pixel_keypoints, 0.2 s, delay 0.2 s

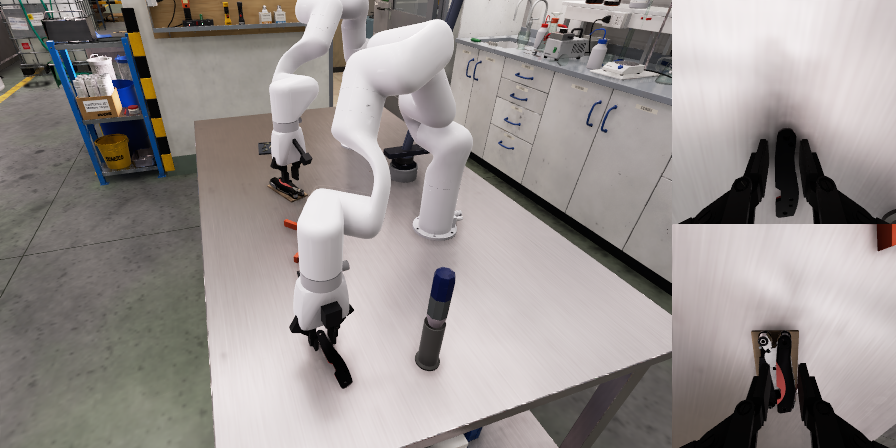R -146 -160 1229, 1 83 56, -76 37 -53, 28. L -26 222 777, 0 83 56, 91 -23 35, 31. Camera 645, 0 -83 -56

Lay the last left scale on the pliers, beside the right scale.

R450370500460420500447427500 L485599502491661495481666509
